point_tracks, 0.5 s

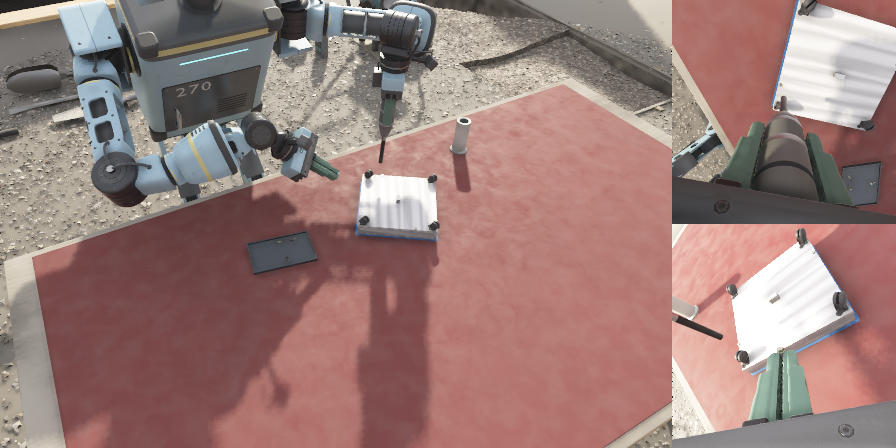R -8 -119 1255, 77 40 49, -22 89 -40, 2. L 123 -260 1264, -6 74 67, -8 67 -74, 36. Base. Camera 909, 1 -72 -70
0: (290.2, 148.8, 1.197)
1: (332.5, 168.8, 1.259)
2: (330.5, 176.6, 1.251)
10: (392.9, 67.3, 1.183)
11: (386.3, 120.5, 1.243)
12: (386.5, 108.2, 1.285)
base: (0.000, 0.000, 0.000)

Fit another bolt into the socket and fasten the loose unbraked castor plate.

0: (303.6, 149.0, 1.222)
1: (347.8, 163.8, 1.277)
2: (348.8, 168.8, 1.263)
10: (405.5, 43.5, 1.127)
11: (387.3, 96.6, 1.188)
12: (391.4, 94.6, 1.204)
